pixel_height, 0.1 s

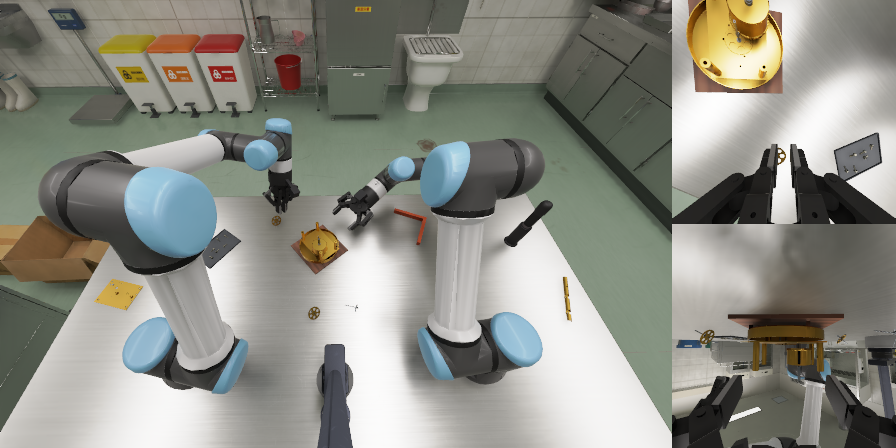R 27 772 595, -74 35 -58, 62 0 -79, 85. L -195 716 610, -10 95 -29, -74 -26 -62, 14. Camera 856, 0 80 60, 100 0 0

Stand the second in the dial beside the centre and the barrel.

R342218084 L272199137494494474500
